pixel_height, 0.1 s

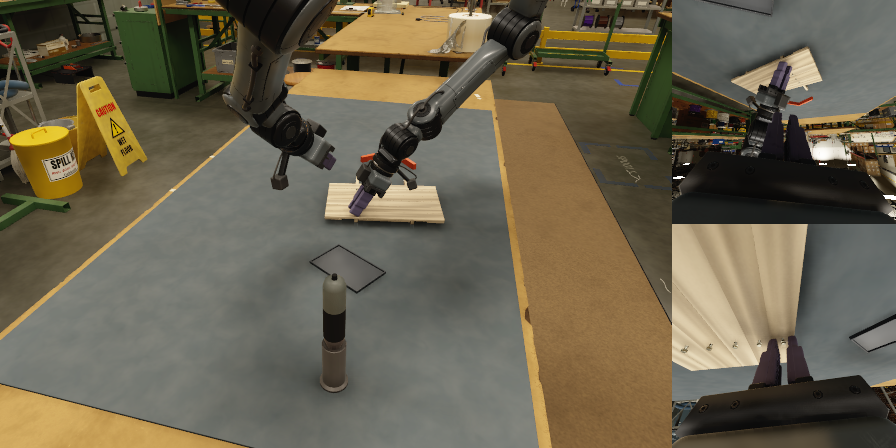R 54 589 993, -49 87 -5, 10 0 -99, 14. L -19 394 860, 39 64 66, -76 -17 62, 9. Base. Camera 626, 0 54 84, 100 -1 0

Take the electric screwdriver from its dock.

R355205044500500500500 L325160233500500500501
